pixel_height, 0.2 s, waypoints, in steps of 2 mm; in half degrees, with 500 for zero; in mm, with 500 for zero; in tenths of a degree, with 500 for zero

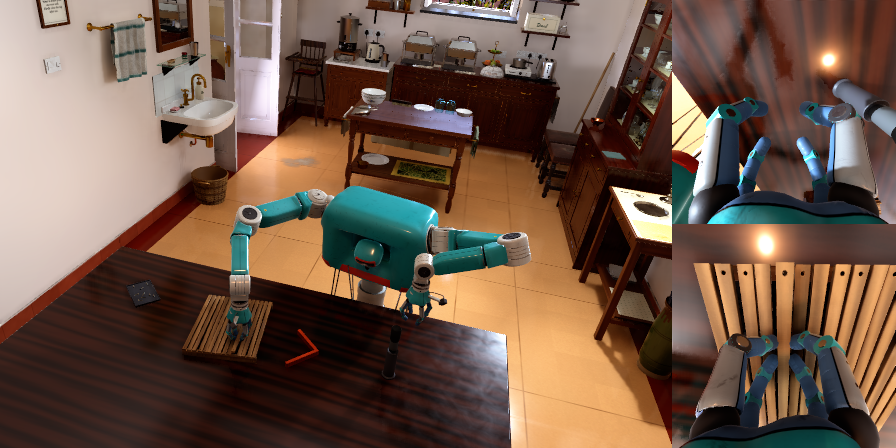R -243 1266 1388, -1 100 -8, -65 5 76, 19, tips 0 -17 122, 16 0 123, 0 16 122, -17 0 123. L 371 1139 1402, 0 100 0, 24 0 -97, 49, tips 0 31 123, 32 0 123, 0 -31 123, -31 0 123. Base. Camera 2069, 4 49 87, 100 -8 0

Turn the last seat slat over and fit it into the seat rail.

R238335401500500500485t500503499i496501498m502496499r504501498 L413315465500500500499t500500500i500500500m500500500r500500500 B500500500
